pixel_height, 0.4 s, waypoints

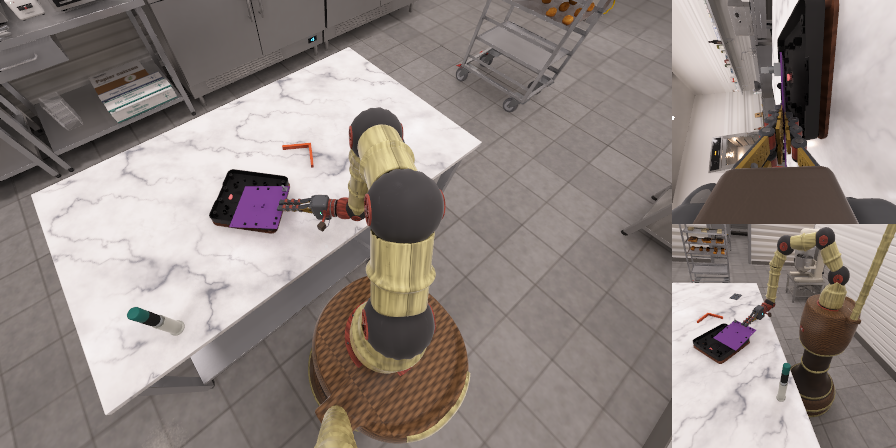R -192 897 566, -96 21 16, 20 98 -5, 1. Base. Camera 989, 0 88 48, 100 0 0

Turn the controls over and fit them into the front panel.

R279193175477504504499 B500500500
